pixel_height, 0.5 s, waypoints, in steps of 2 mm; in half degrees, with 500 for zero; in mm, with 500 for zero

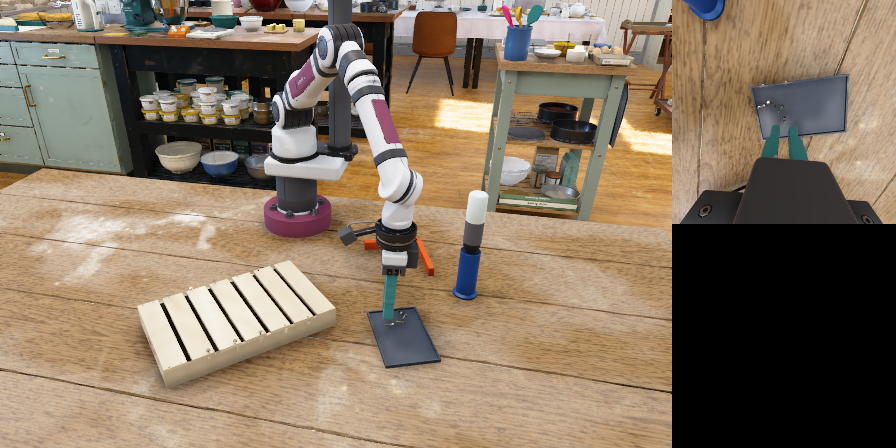R 93 574 749, -4 100 1, -6 0 -100, 12. Camera 1376, 0 47 88, 100 0 0

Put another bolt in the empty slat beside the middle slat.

R389313394500500496500
